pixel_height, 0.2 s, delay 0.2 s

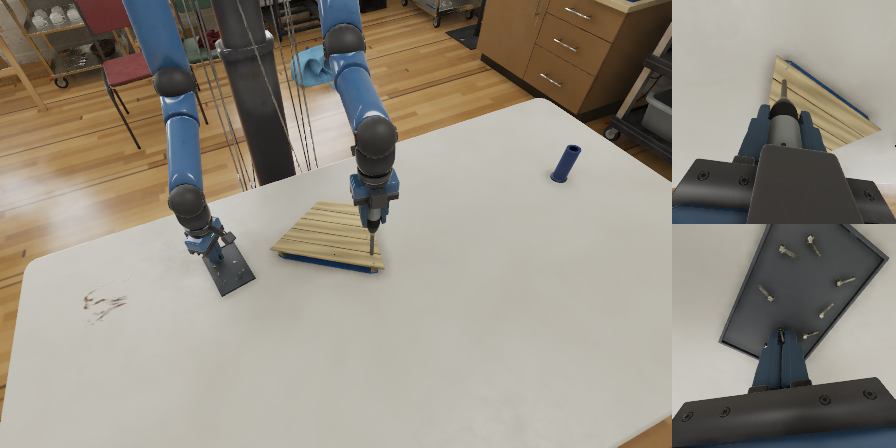R -371 817 585, 0 100 0, -28 0 -96, 5. L 48 647 561, 0 100 0, -99 0 -17, 33. Base. Camera 832, -4 76 64, 100 6 0

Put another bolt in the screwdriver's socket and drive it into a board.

R215257014500500500495 L372216186500500500467 B500500500
